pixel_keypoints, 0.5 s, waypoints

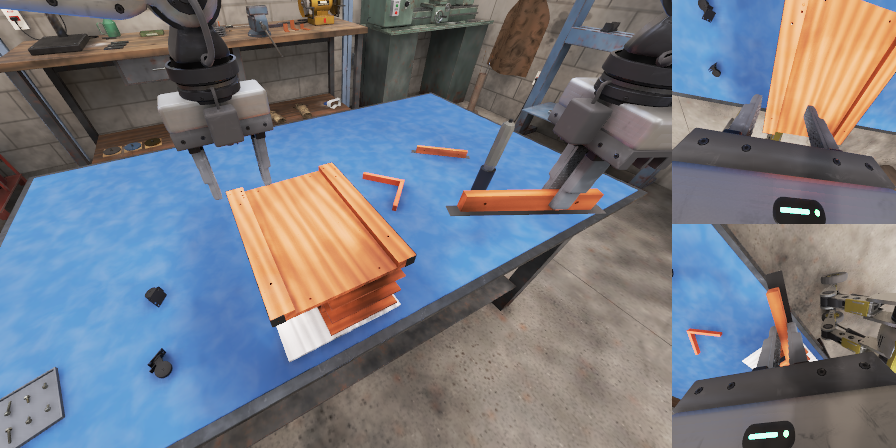R 282 -38 339, -1 71 71, 3 71 -71, 12. L -135 -60 378, 2 72 70, 89 -33 31, 60. Base. Head 0 45. Camera 1268, 0 -71 -71

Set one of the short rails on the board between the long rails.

R766242466681407440693420463 L371274537443397476390429511 B500500500 E499500
